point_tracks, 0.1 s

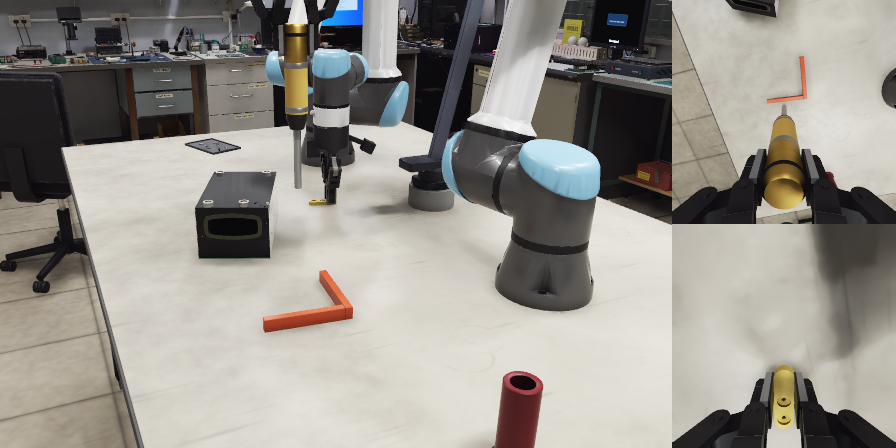R -12 -71 1391, -1 93 37, 18 37 -91, 16. L -51 -236 797, -1 93 37, 98 -7 19, 30. Camera 471, 1 -93 -36
0: (329.9, 136.5, 1.346)
1: (328.0, 187.7, 1.407)
2: (330.8, 193.1, 1.374)
10: (292.6, -71.7, 0.753)
11: (313.9, 33.7, 0.802)
12: (274.5, 34.2, 0.793)

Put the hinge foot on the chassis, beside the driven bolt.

0: (329.4, 129.4, 1.337)
1: (328.2, 182.4, 1.391)
2: (329.6, 185.3, 1.373)
10: (292.7, -72.8, 0.753)
11: (302.5, 32.9, 0.799)
12: (286.3, 33.0, 0.795)
